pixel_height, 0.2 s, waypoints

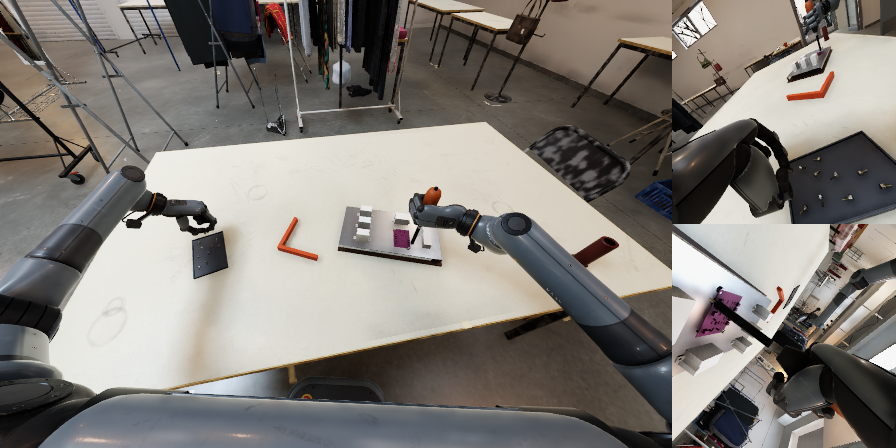R 218 431 449, -22 9 97, -97 7 -23, 0, tips 38 57 106, 24 36 71, 6 35 70, -12 32 65. L -411 565 437, 16 98 -11, -84 8 -54, 0, tips 17 -39 107, 24 -51 109, 6 -44 66, -13 -42 58. Base. Camera 603, 0 77 64, 100 0 0

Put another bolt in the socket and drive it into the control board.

R413196173499500500500t499504498i501510485m501510488r499511487 L206230038t501497499i500503498m500500500r500501501 B500500500
